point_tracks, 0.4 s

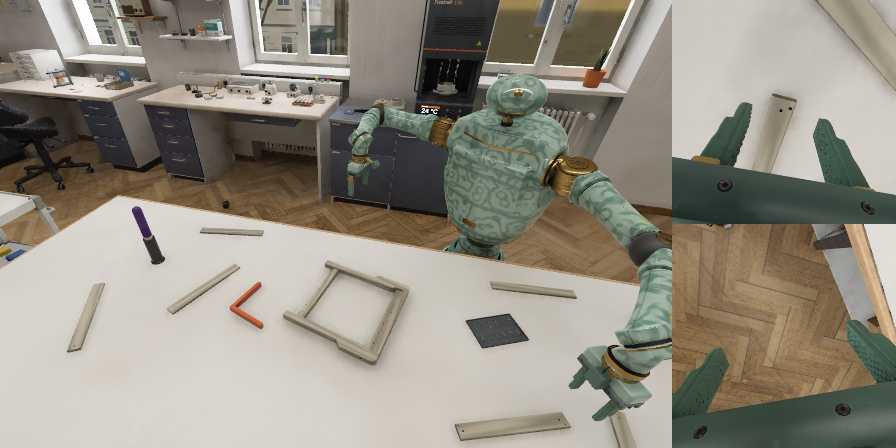R 95 -157 1366, 0 81 58, -54 49 -69, 110. L 558 390 713, -9 82 57, 15 57 -80, 58. Base. Camera 823, 0 -81 -58
0: (358.5, 159.9, 1.296)
1: (364.5, 180.0, 1.411)
2: (349.5, 192.6, 1.321)
10: (618.0, 368.2, 0.645)
11: (600.5, 417.3, 0.682)
12: (573.0, 381.5, 0.745)
base: (0.000, 0.000, 0.000)

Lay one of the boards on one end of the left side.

0: (358.3, 160.1, 1.296)
1: (364.3, 180.1, 1.411)
2: (349.3, 192.7, 1.321)
10: (617.6, 368.4, 0.645)
11: (600.2, 417.5, 0.682)
12: (572.7, 381.7, 0.745)
base: (-0.024, 0.031, -0.049)
